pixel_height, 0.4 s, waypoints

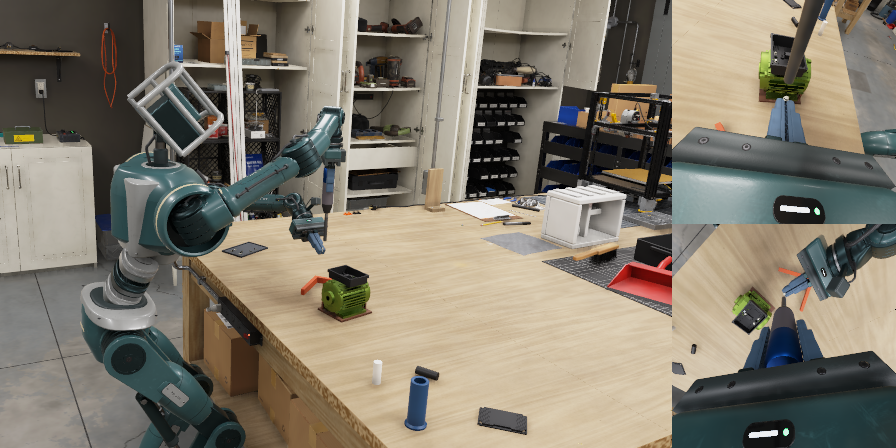R 3 444 1933, 0 100 1, -16 -1 99, 35. L -11 650 1947, 45 48 -75, -86 0 -51, 2. Base. Camera 795, 2 28 96, 100 -6 0

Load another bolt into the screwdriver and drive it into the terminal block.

R327185352500500500465 L321249145498504498499
